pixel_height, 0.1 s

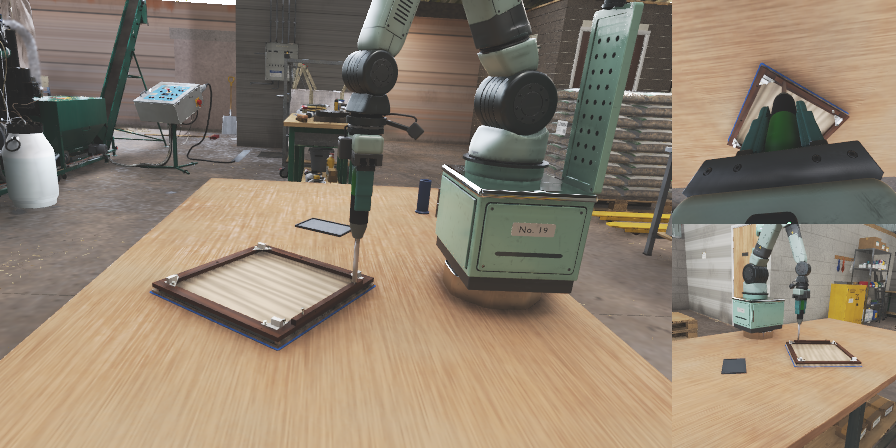R 56 203 819, 0 100 1, 11 1 -99, 35. Camera 396, 2 29 96, 100 -5 0

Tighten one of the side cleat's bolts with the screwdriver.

R360201191499500500490
